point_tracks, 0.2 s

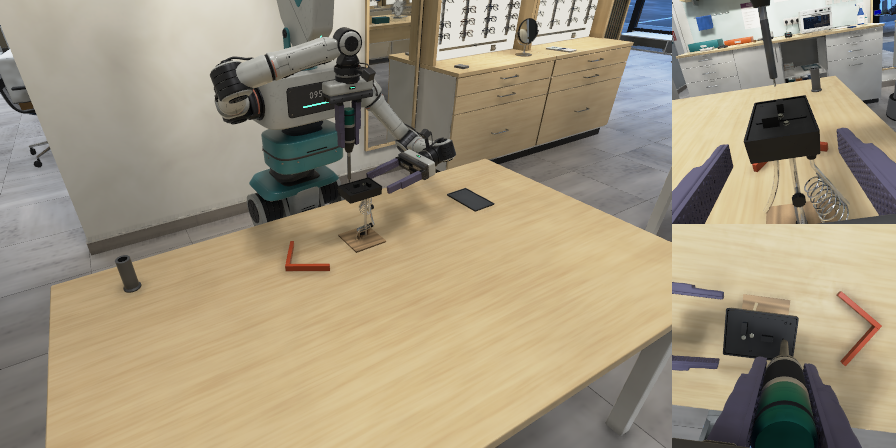R 35 -232 1196, 3 85 53, -88 27 -39, 34. L 138 -131 1327, -85 43 -30, -49 -44 75, 101. Base. Camera 784, -3 -85 -53
0: (346.8, 96.9, 1.132)
1: (355.7, 138.1, 1.206)
2: (338.9, 141.9, 1.185)
10: (410.3, 165.8, 1.363)
11: (368.7, 173.9, 1.372)
12: (390.9, 188.4, 1.281)
base: (0.000, 0.000, 0.000)

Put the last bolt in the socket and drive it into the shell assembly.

0: (346.6, 96.5, 1.132)
1: (354.1, 138.1, 1.204)
2: (340.4, 141.2, 1.187)
10: (405.1, 168.7, 1.359)
11: (363.4, 176.6, 1.367)
12: (385.6, 191.4, 1.277)
